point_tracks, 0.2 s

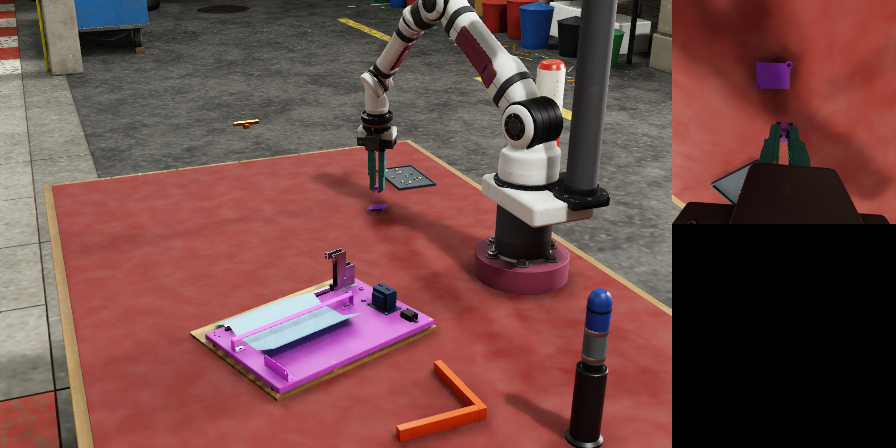R 93 -89 1924, 3 88 47, -95 -12 28, 9. Camera 1456, -2 -92 -38
0: (376.0, 134.3, 1.869)
1: (382.4, 184.4, 1.920)
2: (370.1, 183.1, 1.928)

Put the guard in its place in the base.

0: (364.7, 135.2, 1.843)
1: (368.8, 186.2, 1.894)
2: (360.8, 184.4, 1.903)
